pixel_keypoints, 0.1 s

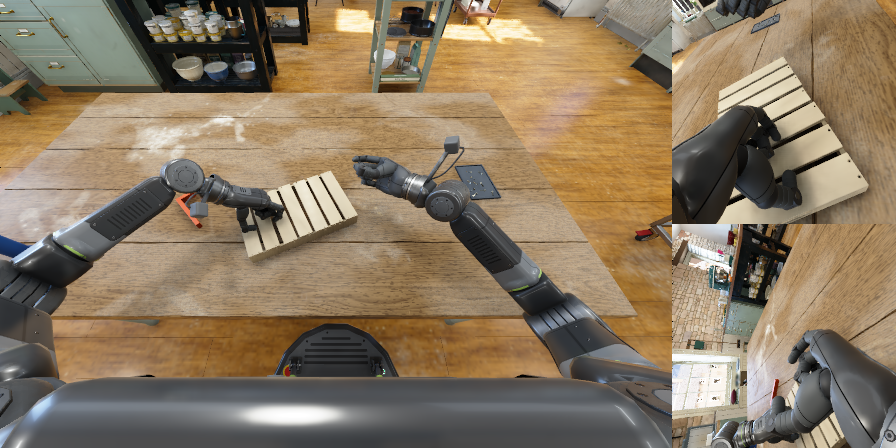R 35 -142 518, -99 -15 -8, 1 -50 87, 30, tips 16 16 107, 16 78 107, 6 43 74, -10 40 66, -22 39 60. L -191 6 610, 12 69 72, -90 37 -21, 26, tips 16 -18 107, 16 -76 108, 6 -44 74, -10 -40 66, -21 -39 59. Base. Head 0 53. Camera 1321, 0 -53 -85

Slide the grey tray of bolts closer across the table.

R564420500515412494514402506t500500500i500500500m500500500r500500500l500500500 L409441468421500474434491472t500500500i500500500m500500500l500500500
